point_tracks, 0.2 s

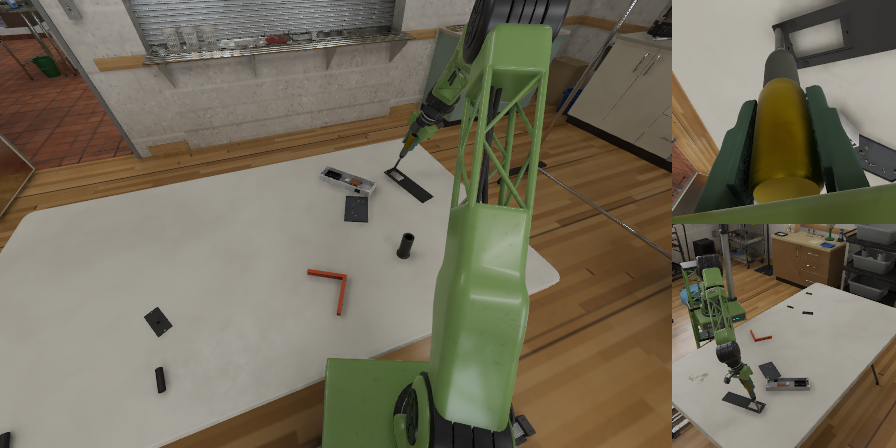R 304 -333 1087, -28 46 84, 45 84 -30, 34. Base. Head 2 48. Camera 747, 0 -67 -74
0: (421.9, 123.3, 0.986)
1: (402.5, 140.8, 1.095)
2: (409.3, 150.1, 1.078)
base: (0.000, 0.000, 0.000)
head: (0.034, 0.836)

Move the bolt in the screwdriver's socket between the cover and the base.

0: (422.1, 123.2, 0.984)
1: (404.7, 143.5, 1.089)
2: (407.2, 147.0, 1.083)
